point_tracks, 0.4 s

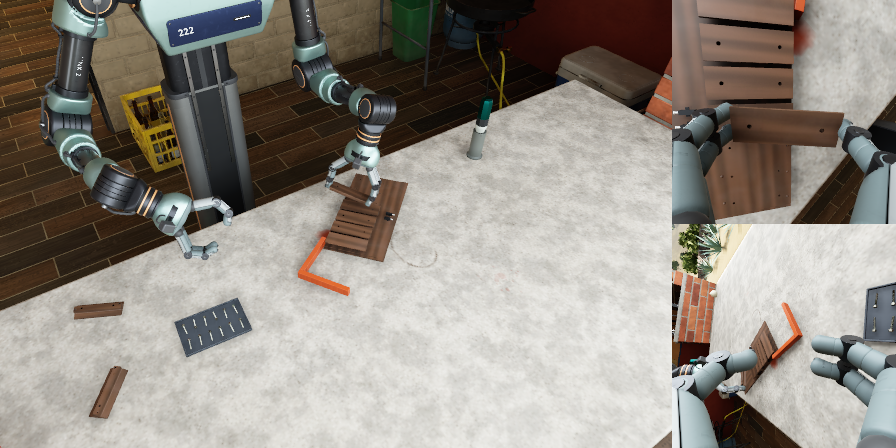R -235 26 1083, 84 42 33, -51 83 23, 47, tips 0 -32 130, 12 32 131, -12 31 131. L 37 -86 1354, -26 80 54, -92 -37 11, 98, tips 0 59 146, 12 -55 147, -12 -55 147. Base. Camera 964, 0 -71 -70
0: (169.0, 210.8, 1.043)
1: (230.5, 222.2, 1.076)
2: (216.0, 248.4, 1.091)
3: (0.000, -0.032, 0.130)
4: (0.012, 0.032, 0.131)
5: (-0.012, 0.031, 0.131)
10: (362.3, 150.2, 1.289)
11: (328.5, 182.1, 1.360)
12: (370.0, 198.4, 1.348)
13: (0.000, 0.059, 0.146)
14: (0.012, -0.055, 0.147)
15: (-0.012, -0.055, 0.147)
base: (0.000, 0.000, 0.000)

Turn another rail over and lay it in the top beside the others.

0: (155.7, 193.1, 0.984)
1: (211.4, 228.9, 1.018)
2: (184.8, 251.7, 0.999)
10: (364.3, 148.2, 1.298)
11: (343.9, 181.1, 1.392)
12: (381.1, 188.5, 1.371)
13: (0.000, 0.047, 0.147)
14: (0.012, -0.045, 0.148)
15: (-0.012, -0.045, 0.148)
